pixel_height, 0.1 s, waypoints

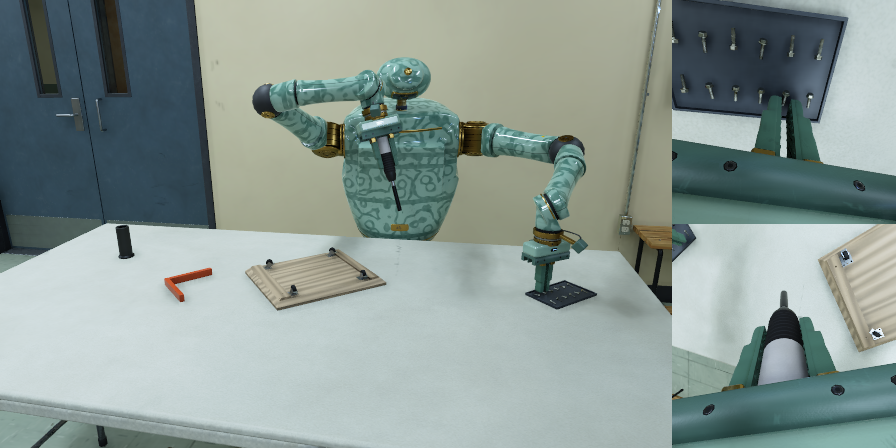R 134 270 1377, 23 94 -26, -96 18 -20, 31. L 509 557 1193, 0 100 -1, -92 0 -38, 7. Base. Camera 578, -1 30 95, 100 2 0

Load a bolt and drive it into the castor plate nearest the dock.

R387162309500500500469 L541287017500499500501 B500500500
